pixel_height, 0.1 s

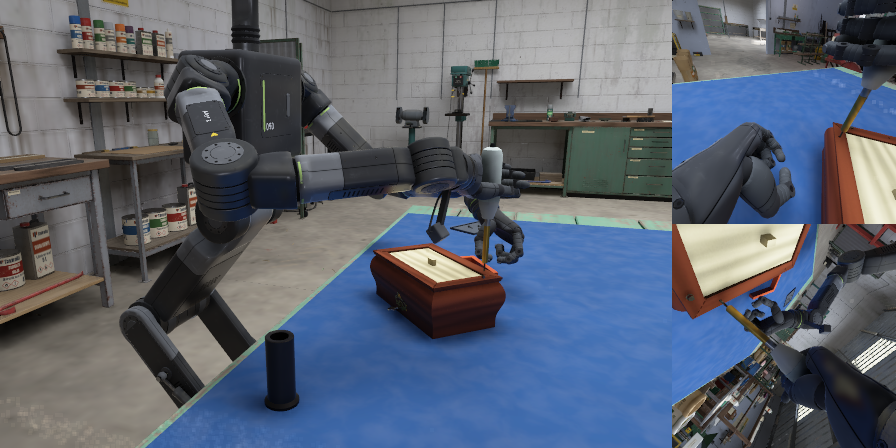R 323 154 872, 99 12 7, -9 20 97, 0, tips 18 66 115, 21 79 125, 5 43 122, -12 59 120, -28 90 109. L 317 325 976, -39 75 -54, -81 0 59, 2, tips 17 -34 106, 18 -59 107, 6 -44 74, -10 -40 66, -22 -39 59. Base. Camera 401, 0 24 97, 100 1 0

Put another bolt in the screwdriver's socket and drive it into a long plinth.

R520189247500500500500t501519487i500495500m500491495r500500500l501500500 L492264076500500500499t500499500i500500500m500500500r500500500l500501500 B500500500
